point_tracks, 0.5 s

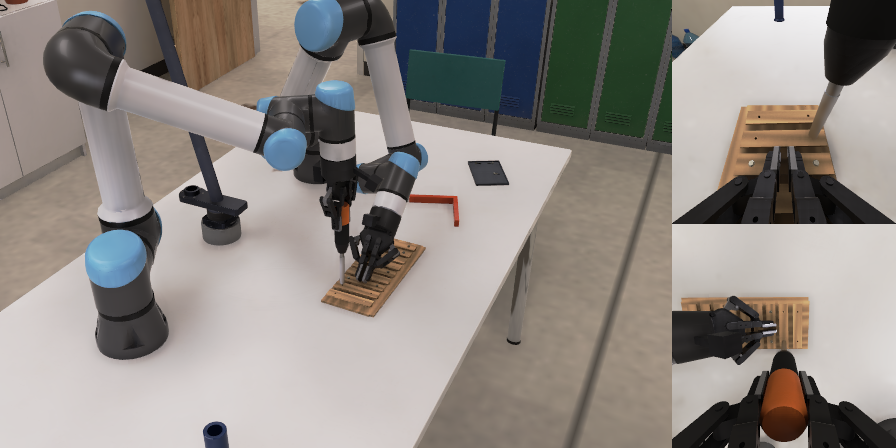R 11 -17 1593, 4 86 51, -47 47 -75, 32. L 66 109 1693, -35 90 -24, -88 -23 41, 8. Camera 1013, -2 -85 -52
0: (337.6, 165.5, 1.532)
1: (345.4, 209.9, 1.613)
2: (334.1, 221.0, 1.574)
10: (381.3, 223.3, 1.722)
11: (358.3, 268.8, 1.699)
12: (369.2, 271.9, 1.687)

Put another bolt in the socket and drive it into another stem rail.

0: (336.8, 166.4, 1.532)
1: (342.8, 212.6, 1.606)
2: (335.4, 219.9, 1.580)
10: (381.0, 225.6, 1.724)
11: (358.0, 271.2, 1.702)
12: (369.3, 274.5, 1.691)
